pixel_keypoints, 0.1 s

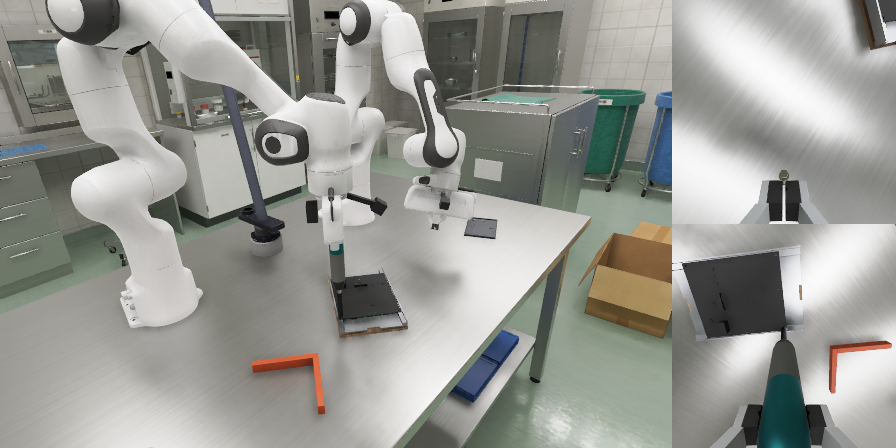R -3 30 828, 6 91 41, 2 41 -91, 31. L 295 5 1192, -17 98 6, -98 -18 8, 2. Camera 585, -5 -91 -41

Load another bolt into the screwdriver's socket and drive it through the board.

R494439501497518484497525519 L596449484584508476588509475
